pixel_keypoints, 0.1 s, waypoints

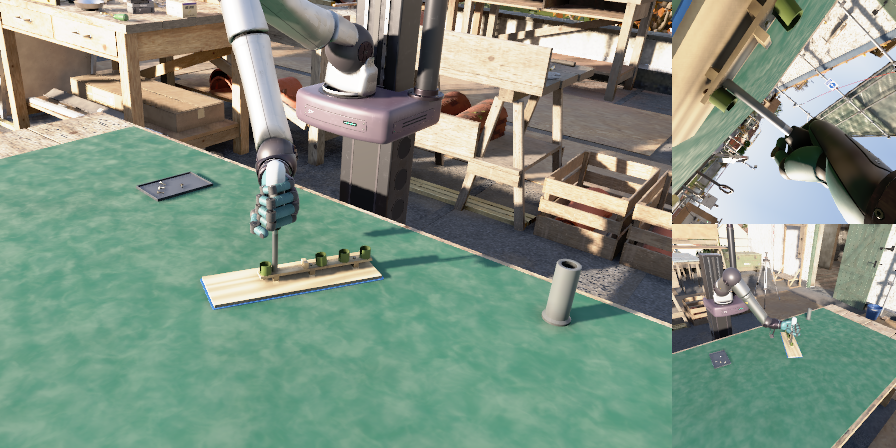R -141 -2 1024, -57 36 -73, 81 35 -47, 0, tips 35 65 102, 20 38 68, 5 37 68, -9 32 64, -22 31 61. Base. Camera 604, 5 -89 -44

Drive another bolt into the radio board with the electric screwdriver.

R458462503408495502417502502t499503497i501508488m501508488r499510492l501509488 B500500500
